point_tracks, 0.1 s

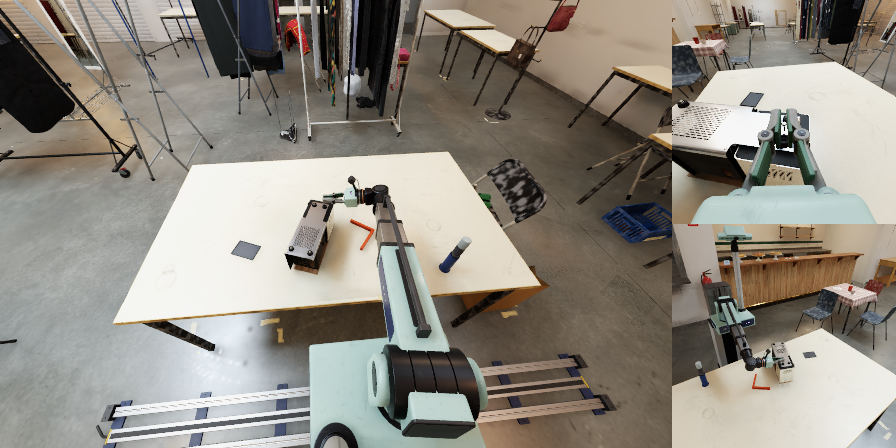R -41 -108 964, -98 4 18, 8 -79 61, 6. Base. Camera 1658, 0 -63 -78
0: (353.2, 196.1, 0.943)
1: (325.1, 200.0, 0.956)
2: (325.8, 195.6, 0.972)
base: (0.000, 0.000, 0.000)

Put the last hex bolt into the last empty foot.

0: (353.3, 196.3, 0.944)
1: (325.3, 200.2, 0.958)
2: (325.9, 195.9, 0.973)
